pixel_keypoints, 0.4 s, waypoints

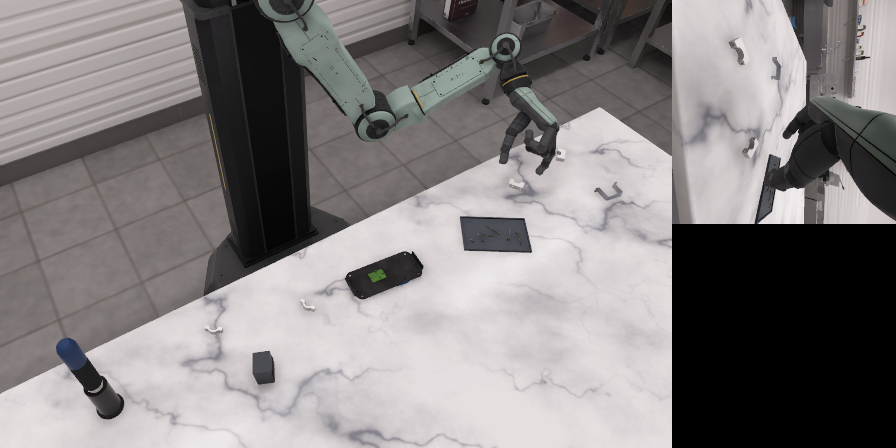R 439 -144 1330, -31 94 12, 89 33 -31, 43, tips 20 12 150, 20 97 151, 8 52 88, -13 48 78. Camera 996, 0 -65 -76

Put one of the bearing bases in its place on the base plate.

R700347528668412519698425518t500495498i499502499m500500502r500500502
